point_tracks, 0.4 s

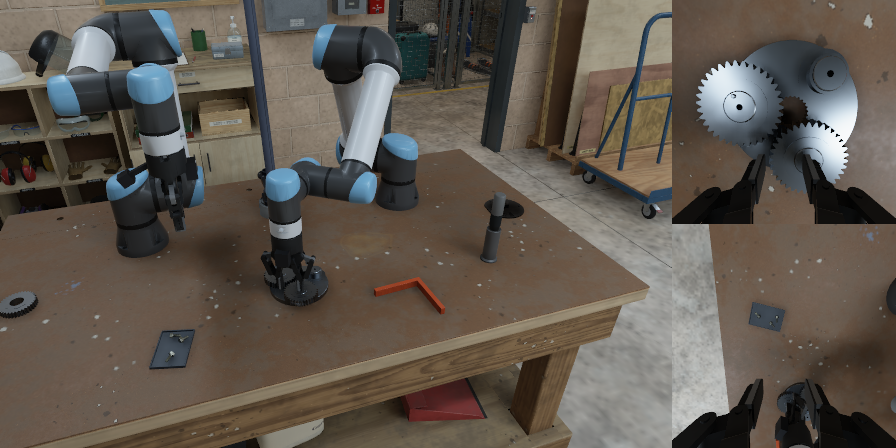R -329 -18 1017, 2 85 53, -30 -50 81, 45. L -117 145 1233, 1 86 51, 98 8 -16, 40. Camera 825, -1 -85 -52
0: (166.2, 161.6, 0.954)
1: (178.2, 221.9, 0.991)
2: (177.0, 206.9, 1.044)
10: (285.9, 240.4, 1.171)
11: (300.5, 281.4, 1.228)
12: (277.5, 279.0, 1.237)

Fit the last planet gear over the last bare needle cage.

0: (155.9, 166.3, 0.964)
1: (169.0, 225.7, 1.002)
2: (166.7, 210.9, 1.054)
10: (287.0, 233.3, 1.162)
11: (301.6, 274.9, 1.219)
12: (278.4, 272.6, 1.229)
